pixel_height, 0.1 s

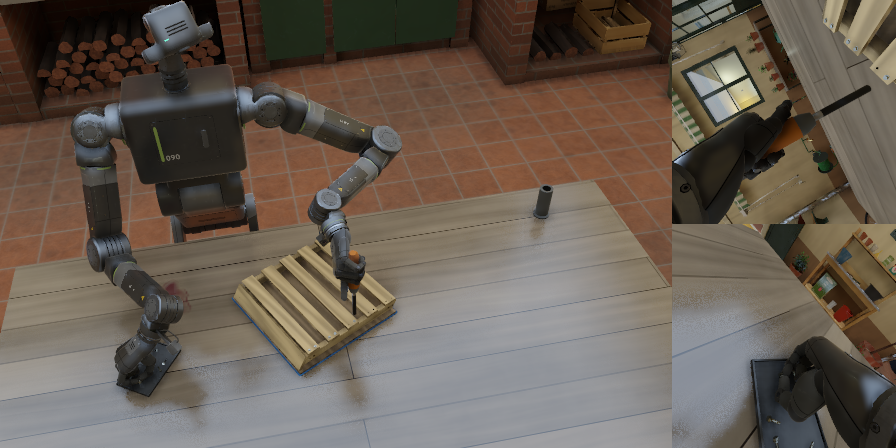R -549 1419 967, -5 100 -3, -85 -6 -53, 0, tips 18 40 104, 19 54 106, 6 43 66, -9 41 59, -21 40 53. L 38 1188 1073, 85 31 -43, 47 -8 88, 0, tips 66 -96 78, 22 -30 72, 6 -28 61, -11 -27 54, -28 -40 69. Base. Camera 1415, -3 68 73, 100 4 0

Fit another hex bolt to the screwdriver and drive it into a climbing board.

R138381000500500500501t500501500i500499500m500501499r499500499l500500500 L372280227500500500500t499501502i500501495m500498498r500499496l500500498
